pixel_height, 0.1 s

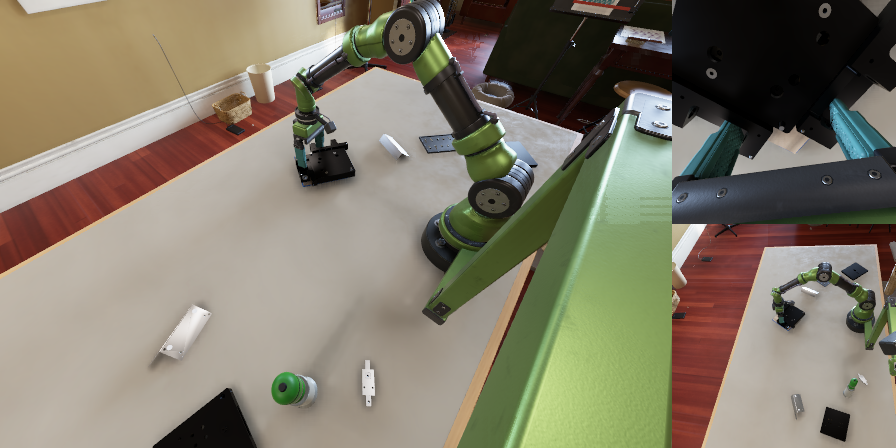R -82 500 653, 0 100 0, -50 0 -87, 94. Camera 537, 0 81 59, 100 0 0

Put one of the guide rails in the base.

R310151049500500500500
